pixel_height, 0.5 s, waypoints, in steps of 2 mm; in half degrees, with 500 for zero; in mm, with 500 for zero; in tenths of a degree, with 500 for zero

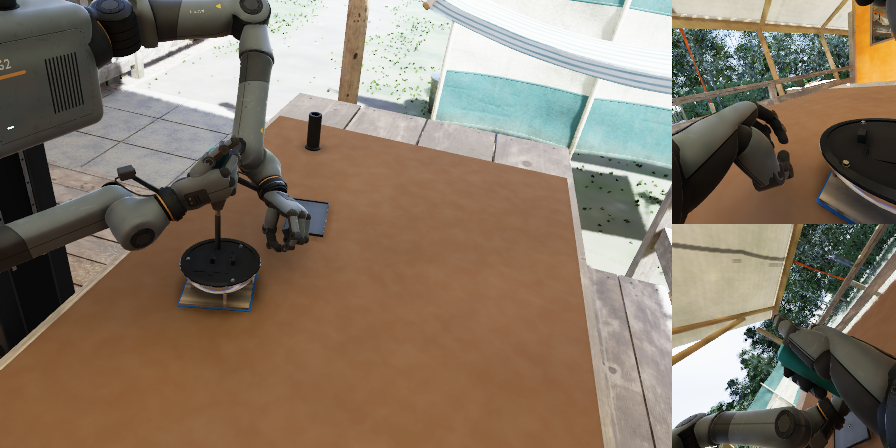R -155 457 923, 24 -33 92, 94 -16 -30, 0, tips 72 93 78, 24 39 90, 6 27 76, -12 26 70. L -41 663 886, 1 76 -64, -74 44 51, 1, tips 17 -34 107, 25 -59 109, 6 -44 75, -13 -40 67. Base. Camera 1478, 6 55 83, 99 -10 0

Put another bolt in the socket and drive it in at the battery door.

R226146511499493500500t494502501i500499492m500502493r500502493 L282251408500500500499t500500500i500500500m500500499r500500499
